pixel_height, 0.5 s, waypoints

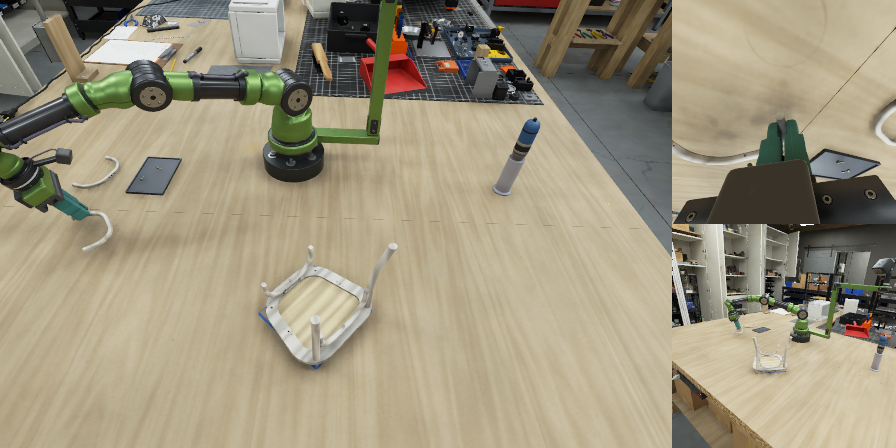R -568 618 591, 28 94 20, -57 0 82, 8. Camera 656, 3 73 68, 100 -3 0

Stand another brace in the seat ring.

R102200085510494524492
